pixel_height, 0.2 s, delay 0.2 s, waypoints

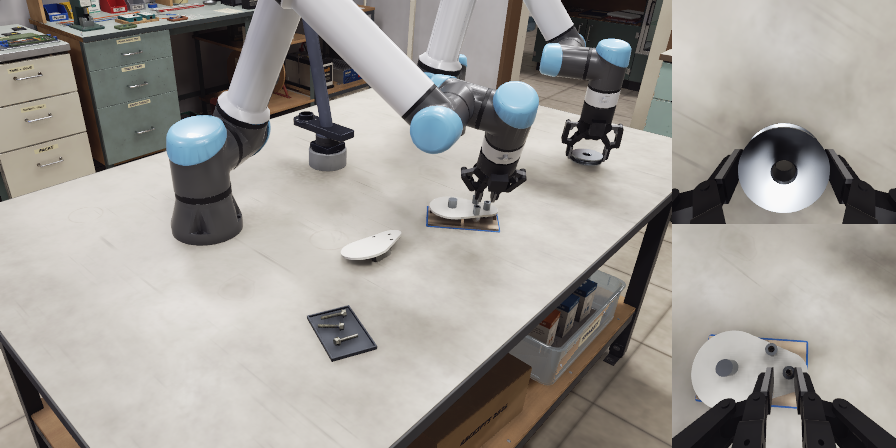R 323 552 1106, 5 86 50, 100 -1 -9, 22. L 663 597 1424, 4 99 14, 97 0 -26, 78. Camera 628, 0 50 87, 100 0 0

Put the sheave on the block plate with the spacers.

R480190090499499501500 L580150049500499500482
